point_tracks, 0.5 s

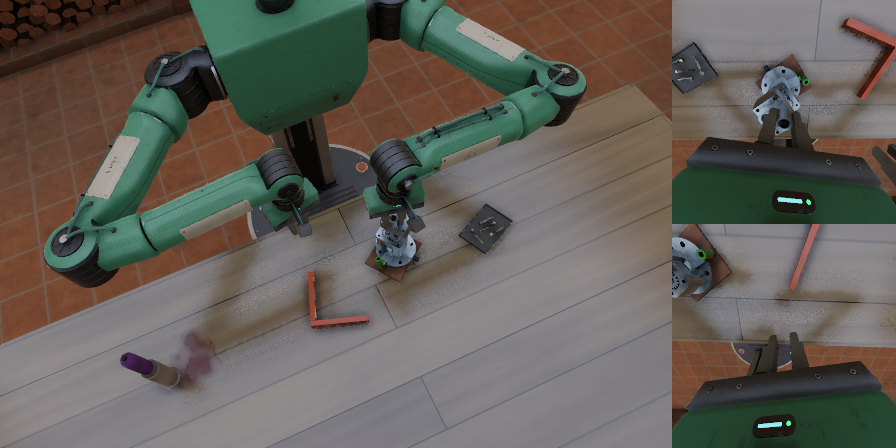R -82 4 1043, 9 45 89, -81 55 -19, 18. L 122 -8 1012, 9 45 89, -97 23 -2, 21. Camera 1062, -9 -46 -88
0: (287.7, 197.6, 0.936)
1: (304.7, 220.1, 1.047)
2: (290.5, 229.5, 1.039)
10: (393.1, 190.6, 0.905)
11: (382.6, 221.6, 1.011)
12: (401.3, 217.3, 1.012)

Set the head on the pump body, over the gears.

0: (287.9, 197.4, 0.936)
1: (304.8, 220.0, 1.046)
2: (290.6, 229.3, 1.039)
10: (388.4, 198.8, 0.925)
11: (383.3, 227.2, 1.032)
12: (392.1, 225.0, 1.032)
